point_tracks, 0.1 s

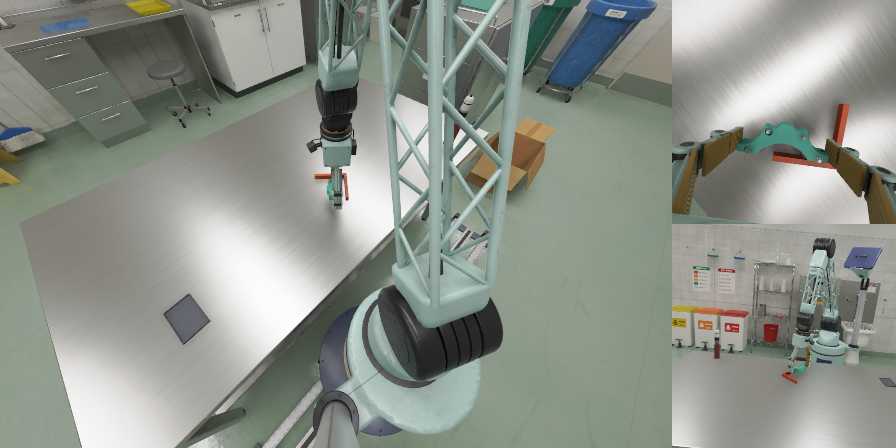R 1 -127 834, 0 55 83, -5 -83 55, 149. Base. Head -30 56. Camera 666, 0 -56 -83
0: (335.1, 164.0, 0.734)
1: (336.4, 206.8, 0.787)
2: (334.1, 172.8, 0.880)
base: (0.000, 0.000, 0.000)
head: (-0.527, 0.978)

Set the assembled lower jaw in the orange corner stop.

0: (335.1, 164.2, 0.734)
1: (336.3, 205.9, 0.790)
2: (334.2, 173.8, 0.878)
